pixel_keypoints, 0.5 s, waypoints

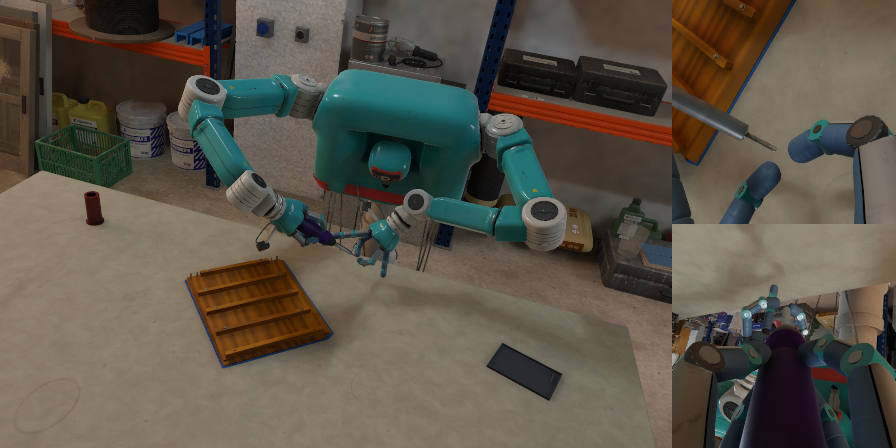R -51 18 1313, 63 40 67, -4 -84 54, 29, tips 0 -21 123, 21 0 123, 0 22 122, -21 0 122. L 53 90 1429, -72 64 25, -20 -54 81, 12, tips 0 13 111, 97 0 108, 0 -13 111, -96 0 109. Base. Camera 915, 12 -84 -53

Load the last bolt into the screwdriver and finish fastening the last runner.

R444476449475529455474511452t501524486i466500477m506468479r531500481 L558508503521548501523556506t500499500i499500501m500502499r500500500 B500500500
